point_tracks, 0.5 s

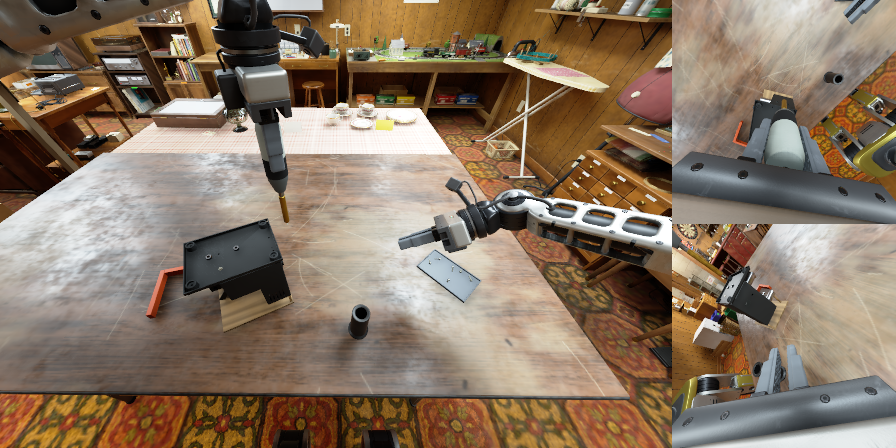R 154 42 503, -86 33 40, 33 -24 91, 11. L -99 -106 348, -2 70 72, 45 65 -62, 37. Base. Head 0 46. Camera 566, 0 -70 -72
0: (461.7, 224.3, 0.455)
1: (403.4, 243.9, 0.489)
2: (404.1, 239.6, 0.517)
10: (252.3, 61.0, 0.262)
11: (276.8, 163.8, 0.330)
12: (266.8, 146.9, 0.365)
base: (0.000, 0.000, 0.000)
head: (0.000, 0.801)

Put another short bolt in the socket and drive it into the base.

0: (483.5, 229.6, 0.450)
1: (428.9, 252.3, 0.523)
2: (436.6, 254.4, 0.539)
10: (211.9, 81.0, 0.276)
11: (250.1, 171.4, 0.352)
12: (231.2, 162.3, 0.371)
